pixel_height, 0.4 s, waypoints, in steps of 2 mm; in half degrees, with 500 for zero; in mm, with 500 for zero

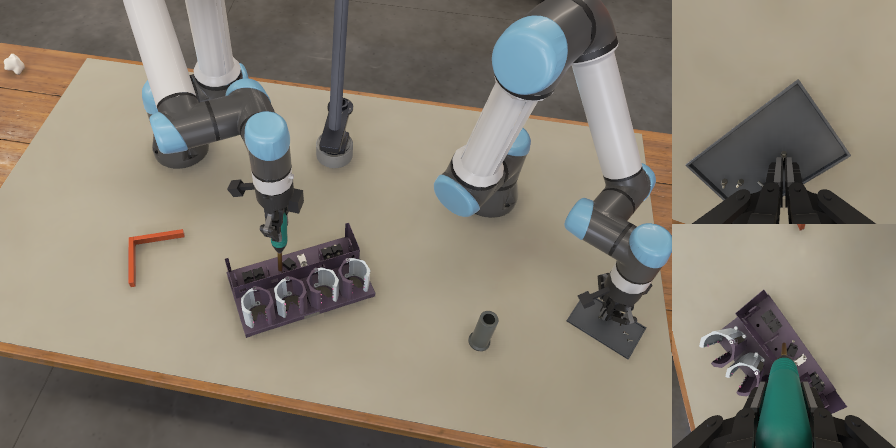R -115 1043 752, 0 100 1, 27 -1 96, 36. L 615 1222 646, 8 100 2, -25 0 97, 2. Camera 2011, 0 81 59, 100 0 0

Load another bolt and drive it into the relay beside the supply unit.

R278225485500500500490 L607311395500500500498
